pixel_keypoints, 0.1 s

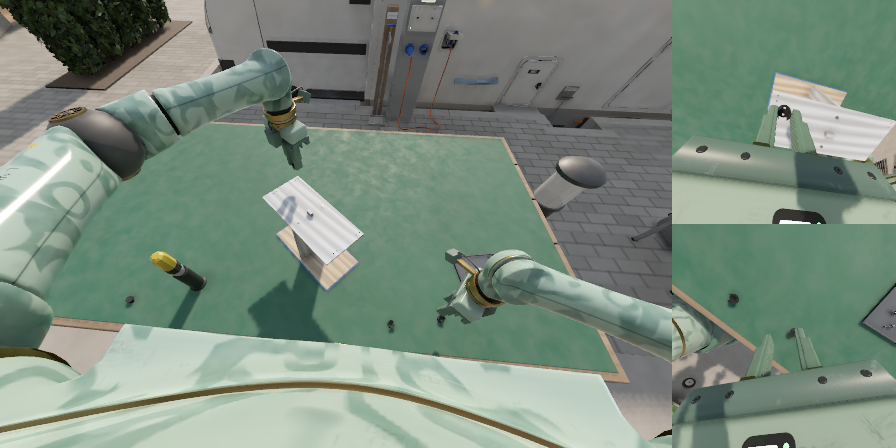R 274 201 555, -16 53 83, 68 -55 49, 31. L -110 -165 600, 7 55 83, 70 57 -44, 19. Base. Head 5 57. Camera 676, 0 -55 -84

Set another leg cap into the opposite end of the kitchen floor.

R636615534607646532615620526 L448349520460412526455406511
